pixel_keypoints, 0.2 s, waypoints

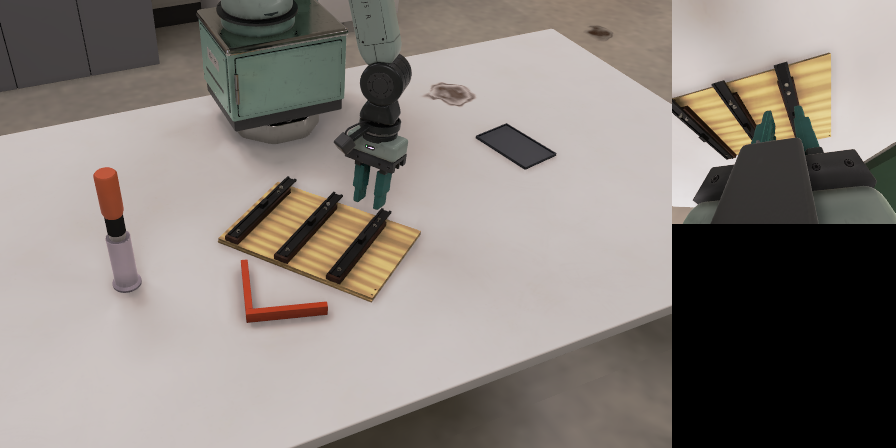R 60 -48 1342, -9 84 53, 84 35 -42, 30. Camera 884, 2 -78 -63

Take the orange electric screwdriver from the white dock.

R529342474503422485540450468
